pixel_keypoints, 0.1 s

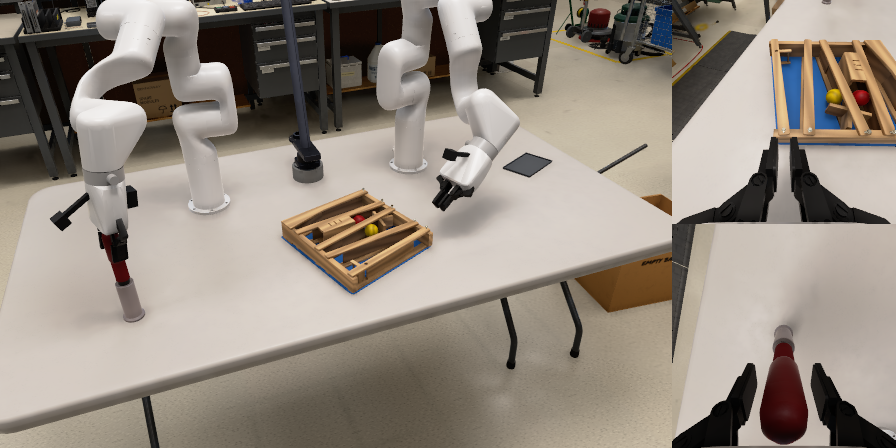R -466 44 1159, -7 89 45, -66 -39 65, 58. L 275 -63 1417, -62 78 -6, -59 -42 69, 12. Camera 833, -4 -84 -53

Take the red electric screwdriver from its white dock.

R271452500281535511275524489 L634408500
